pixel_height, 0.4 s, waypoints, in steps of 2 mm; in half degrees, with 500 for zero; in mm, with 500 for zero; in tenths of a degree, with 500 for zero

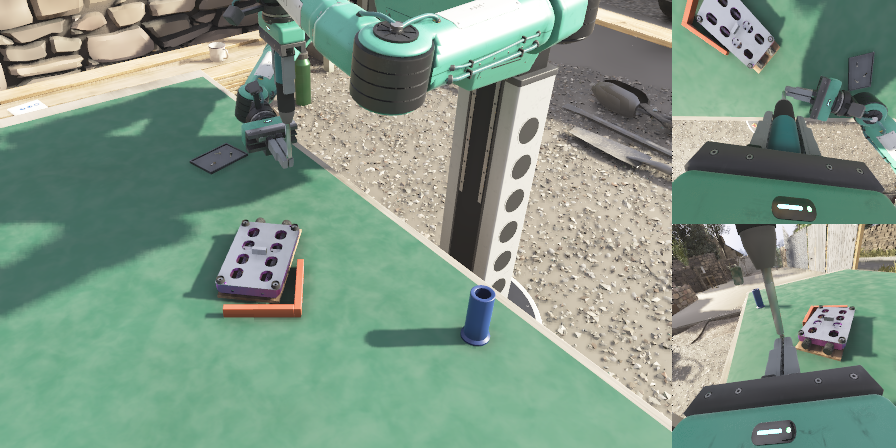R -100 663 1115, 42 17 -89, -90 0 -43, 2. L -95 487 1102, 1 100 0, -43 0 90, 34. Base. Camera 1527, 0 59 80, 100 0 0

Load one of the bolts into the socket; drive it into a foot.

R287160432500500500498 L283081520500500500491 B500500500
